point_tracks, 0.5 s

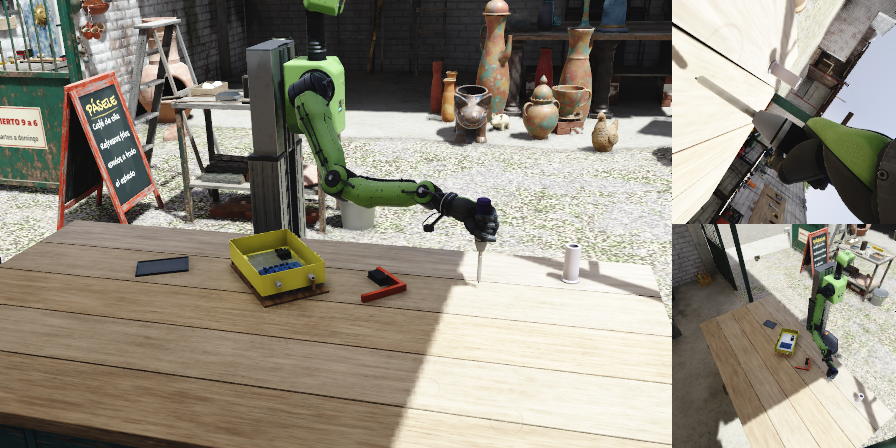R 382 26 1699, 18 46 -87, 98 0 20, 0, tips 36 63 103, 19 35 71, 5 34 70, -9 30 66. Base. Camera 1590, -3 -93 -37
0: (472.9, 212.0, 1.803)
1: (486.4, 233.5, 1.697)
2: (494.0, 233.5, 1.701)
3: (0.036, 0.063, 0.103)
4: (0.019, 0.035, 0.071)
5: (0.005, 0.034, 0.070)
6: (-0.009, 0.030, 0.066)
base: (0.000, 0.000, 0.000)

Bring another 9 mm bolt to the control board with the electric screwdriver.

0: (473.5, 193.3, 1.786)
1: (487.1, 214.1, 1.680)
2: (494.8, 214.2, 1.684)
3: (0.035, 0.065, 0.102)
4: (0.021, 0.046, 0.056)
5: (0.006, 0.043, 0.058)
6: (-0.009, 0.041, 0.053)
